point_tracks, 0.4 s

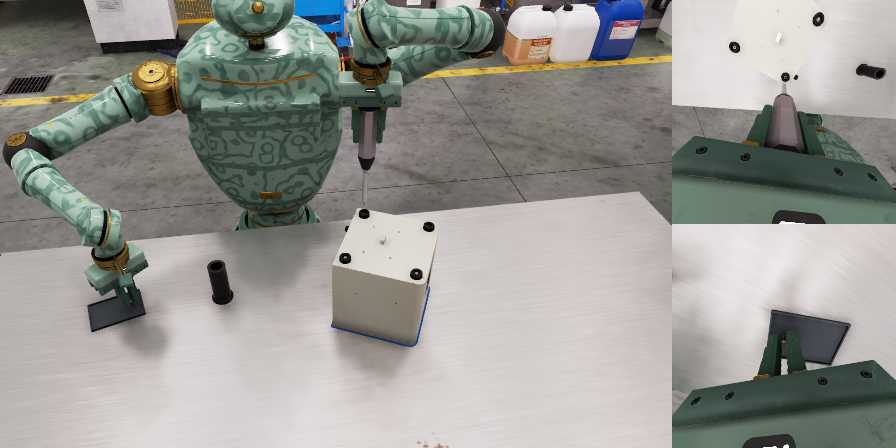R -453 164 1139, 0 75 66, -66 50 -56, 9. L 61 -170 994, 0 75 67, -100 -1 1, 33. Base. Camera 1667, 0 -75 -66
0: (112.8, 259.1, 1.059)
1: (134.3, 293.6, 1.147)
2: (122.6, 301.4, 1.131)
10: (369.6, 75.9, 0.914)
11: (352.7, 134.3, 0.994)
12: (380.6, 134.5, 0.994)
base: (0.000, 0.000, 0.000)

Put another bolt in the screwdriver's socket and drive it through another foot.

0: (112.7, 259.0, 1.059)
1: (134.4, 293.5, 1.147)
2: (122.5, 301.4, 1.131)
10: (369.5, 82.3, 0.904)
11: (355.0, 140.7, 0.984)
12: (377.9, 141.0, 0.984)
